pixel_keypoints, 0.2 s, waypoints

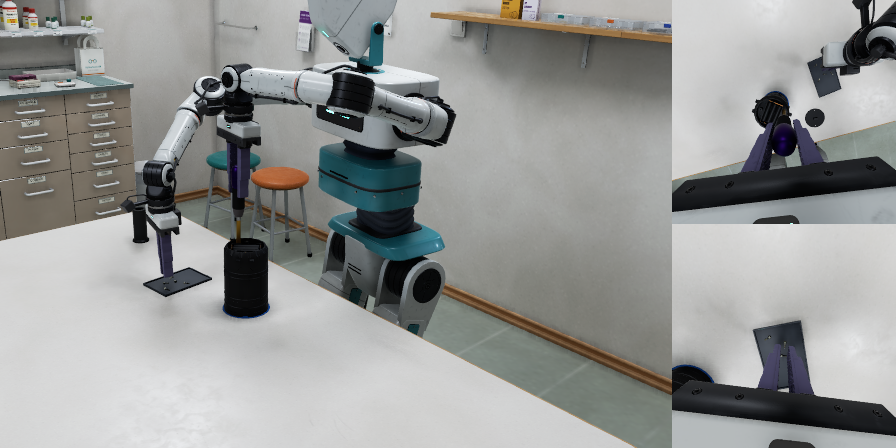R -434 119 1829, 0 93 36, -49 -32 81, 13. L -228 -80 1669, -5 94 34, -57 -31 76, 35. Base. Camera 805, 4 -94 -35

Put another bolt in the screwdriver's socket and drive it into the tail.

R326505498333575495330565500 L402372499400445492404448508 B500500500
